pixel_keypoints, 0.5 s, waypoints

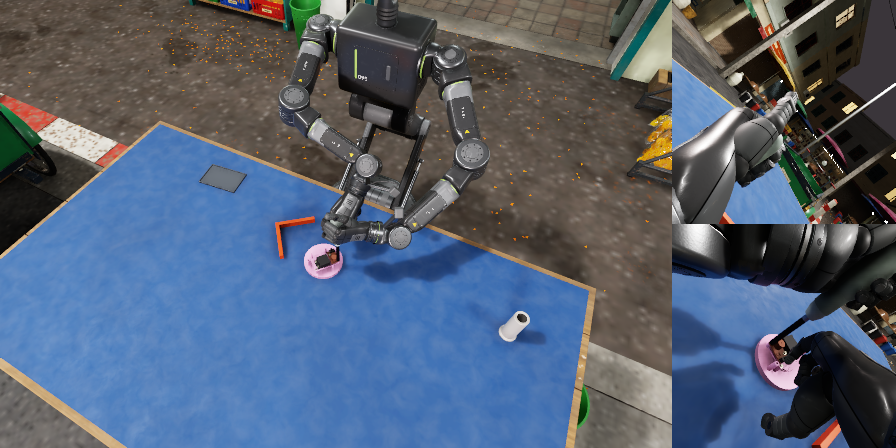R 30 27 1212, -12 65 75, -53 60 -60, 47, tips 15 4 123, 15 89 124, 6 43 74, -10 40 66, -21 39 59. L -38 -37 1057, -77 -61 20, 59 -55 59, 0, tips 69 -93 79, 22 -42 83, 6 -33 73, -11 -30 68, -28 -42 71. Base. Camera 1065, -1 -59 -81

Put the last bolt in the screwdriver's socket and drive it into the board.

R514472500513503498504520502t500501500i500500500m500500500r500500500l500500499 L522527514489483509486489510t495498501i501500495m500498494r499498494l500500499 B500500500
